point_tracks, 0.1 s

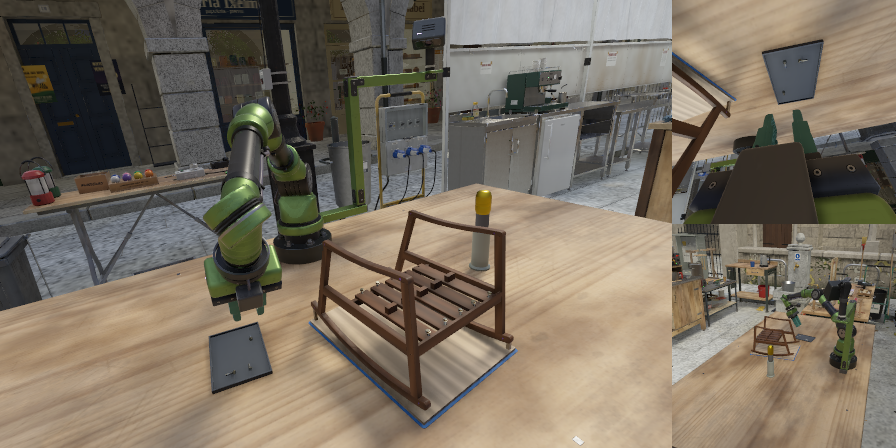R -141 132 546, -15 65 75, -92 19 -34, 25. Camera 416, -9 -93 -35
0: (242.2, 264.2, 0.456)
1: (260.6, 302.2, 0.553)
2: (232.0, 309.9, 0.538)

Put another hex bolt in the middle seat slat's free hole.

0: (241.4, 304.7, 0.455)
1: (258.9, 327.7, 0.560)
2: (230.7, 336.5, 0.545)
